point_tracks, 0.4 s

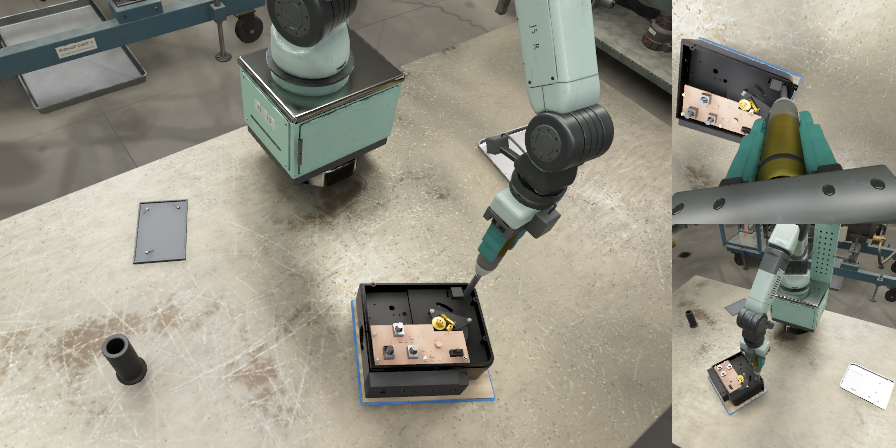R 248 32 769, -12 61 79, 81 -39 43, 34. Camera 829, 8 -60 -80
0: (530.2, 192.4, 0.675)
1: (485.0, 250.9, 0.758)
2: (508.7, 236.6, 0.781)

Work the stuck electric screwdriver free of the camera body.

0: (528.1, 195.3, 0.688)
1: (485.1, 252.3, 0.771)
2: (503.9, 241.1, 0.790)
